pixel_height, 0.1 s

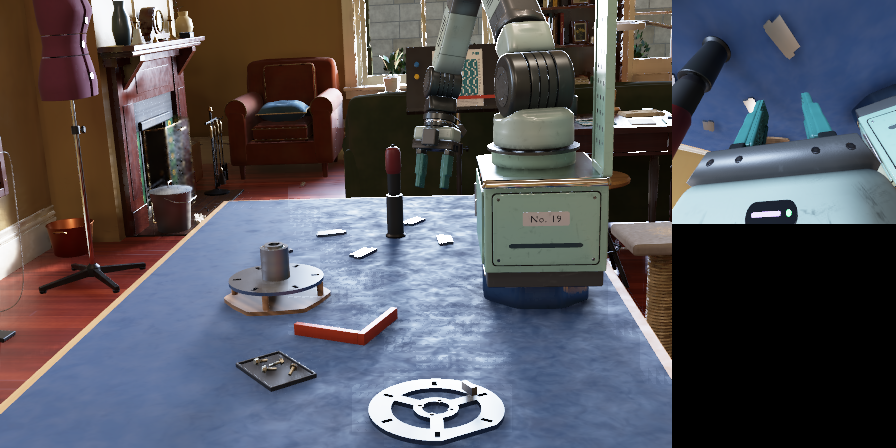R 195 385 1854, -16 95 -27, 86 0 -51, 48. Camera 528, -1 25 97, 100 5 0

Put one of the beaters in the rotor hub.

R438198102495474503500
